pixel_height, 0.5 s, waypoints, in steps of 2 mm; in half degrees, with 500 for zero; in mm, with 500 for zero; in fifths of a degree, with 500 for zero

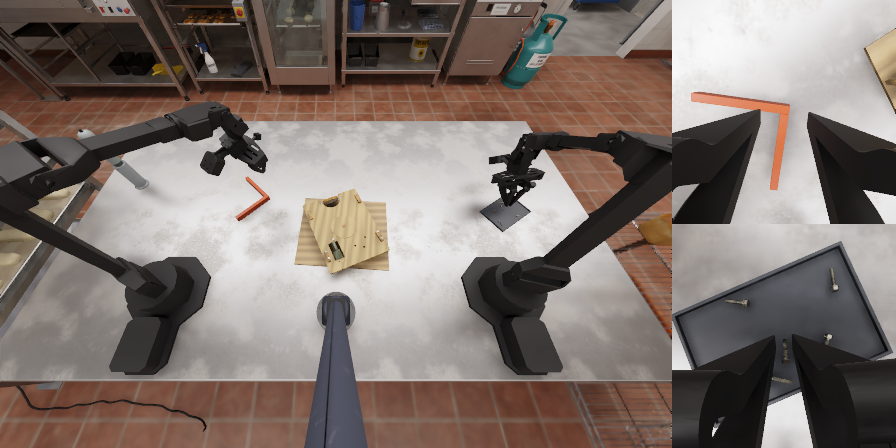R 577 614 439, 9 90 -42, -98 0 -21, 11. L -238 509 491, 11 98 14, 77 0 -64, 30. Head 0 60. Camera 1412, 0 87 50, 100 0 0

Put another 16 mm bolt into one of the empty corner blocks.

R507202398507500503501 L258168451
